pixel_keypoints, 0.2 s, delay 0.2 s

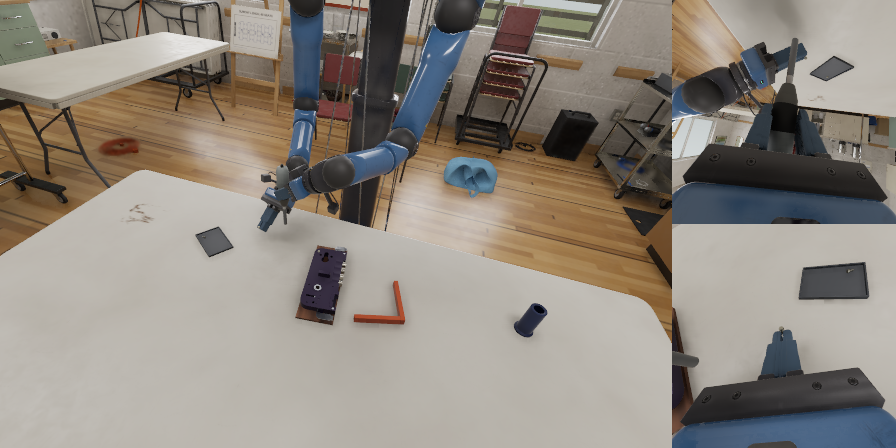R -232 9 1029, -47 87 -14, -81 -37 46, 2. L -141 -90 896, -66 12 74, -60 50 -62, 34. Base. Camera 724, 8 -77 -64

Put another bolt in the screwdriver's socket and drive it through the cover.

R456458525438503504435502499 L451432503425449518439439507 B500500500
